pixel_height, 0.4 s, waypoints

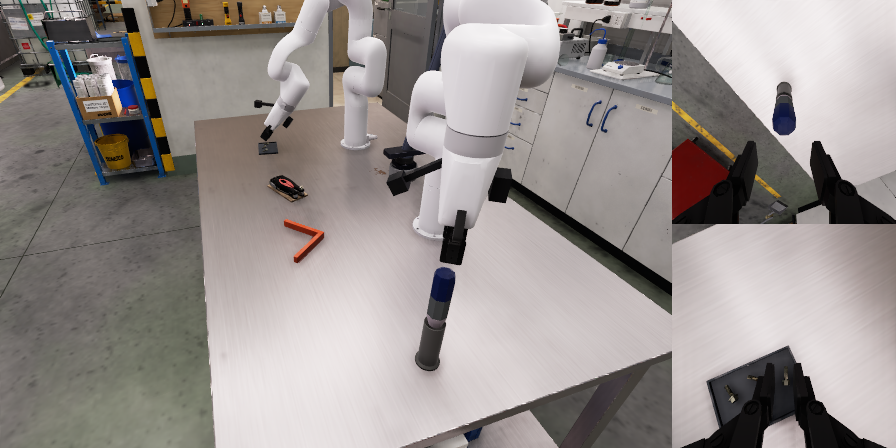R -286 590 1543, -57 81 13, 23 1 97, 19. L 180 349 475, 0 100 0, 29 0 96, 54. Camera 645, 0 56 83, 100 0 0

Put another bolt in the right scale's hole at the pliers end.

R267134047500501500501 L453238296
